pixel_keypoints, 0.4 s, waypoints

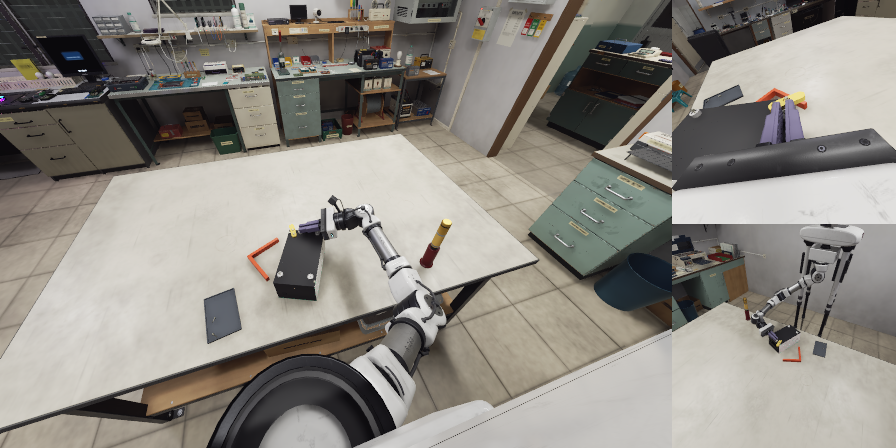R -118 15 811, -97 19 16, -3 -73 69, 6. Base. Head -17 47. Camera 716, 0 -69 -73

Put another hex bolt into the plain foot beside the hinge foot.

R498495501466512494466499508 B500500500 E501500
